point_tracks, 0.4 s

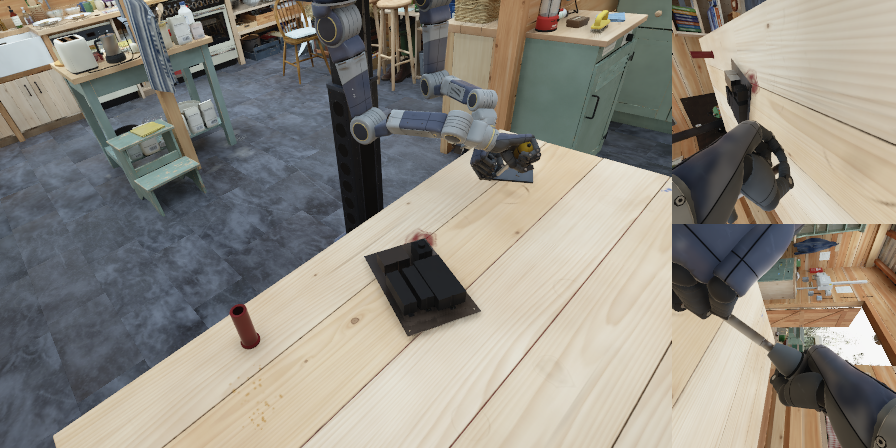R 518 -134 1057, 53 84 -12, 84 -51 17, 0, tips 36 65 102, 20 36 71, 5 34 70, -9 31 65, -22 30 62. L 493 -143 1221, 66 75 -3, 75 -66 8, 0, tips 18 -40 106, 19 -52 107, 6 -45 62, -10 -43 56, -22 -42 51. Base. Camera 1562, -12 -77 -62
0: (505.9, 134.8, 1.071)
1: (529.6, 173.9, 1.055)
2: (535.4, 170.1, 1.058)
3: (0.036, 0.065, 0.102)
4: (0.020, 0.036, 0.071)
5: (0.005, 0.034, 0.070)
6: (-0.009, 0.031, 0.065)
7: (-0.022, 0.030, 0.062)
10: (471.2, 146.3, 1.225)
11: (500.1, 173.7, 1.222)
12: (495.3, 178.0, 1.220)
13: (0.018, -0.040, 0.106)
14: (0.019, -0.052, 0.107)
15: (0.006, -0.045, 0.062)
16: (-0.010, -0.043, 0.056)
17: (-0.022, -0.042, 0.051)
base: (0.000, 0.000, 0.000)

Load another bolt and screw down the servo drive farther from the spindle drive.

0: (508.1, 133.4, 1.073)
1: (526.0, 174.9, 1.056)
2: (532.4, 172.0, 1.058)
3: (0.034, 0.069, 0.099)
4: (0.022, 0.043, 0.054)
5: (0.005, 0.043, 0.057)
6: (-0.010, 0.042, 0.056)
7: (-0.021, 0.040, 0.049)
10: (467.9, 149.5, 1.222)
11: (499.8, 173.0, 1.222)
12: (495.8, 177.9, 1.220)
13: (0.020, -0.056, 0.096)
14: (0.023, -0.037, 0.096)
16: (-0.011, -0.043, 0.056)
